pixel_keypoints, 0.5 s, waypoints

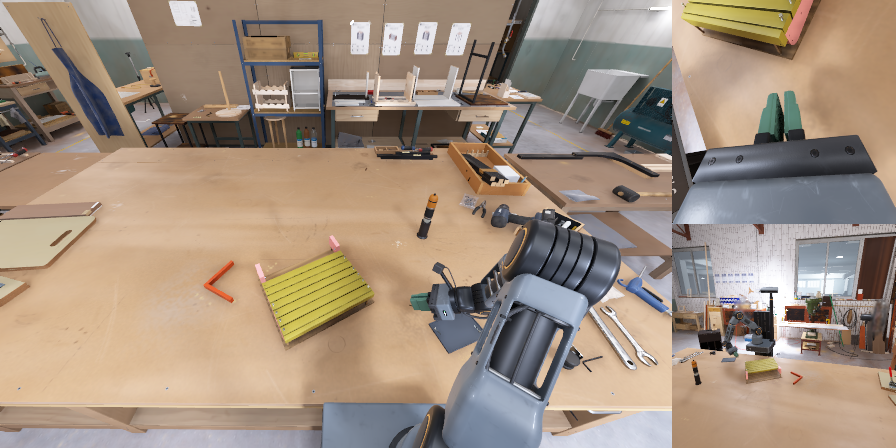R 243 237 734, -79 23 57, 44 -43 79, 6. Base. Camera 1507, 0 -76 -65

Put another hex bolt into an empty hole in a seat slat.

R571569538541608494541603488 B500500500
